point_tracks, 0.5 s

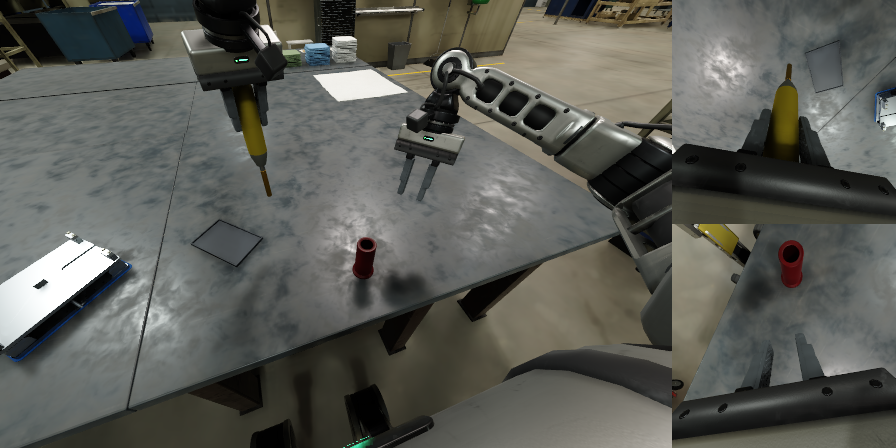R 157 -68 485, -18 86 48, -86 -37 35, 30. L -146 -176 394, -15 46 88, -87 36 -34, 34. Base. Head -18 47. Camera 460, 0 -68 -73
0: (432.5, 129.2, 0.428)
1: (422.4, 194.0, 0.477)
2: (399.1, 186.2, 0.494)
10: (232.0, 36.0, 0.289)
11: (232.4, 121.8, 0.385)
12: (264.0, 115.2, 0.403)
base: (0.000, 0.000, 0.000)
head: (-0.317, 0.818)

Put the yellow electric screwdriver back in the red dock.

0: (436.7, 129.4, 0.426)
1: (425.9, 194.4, 0.475)
2: (402.5, 186.5, 0.492)
10: (236.7, 34.8, 0.290)
11: (246.3, 118.5, 0.392)
12: (258.1, 116.1, 0.398)
head: (-0.316, 0.818)
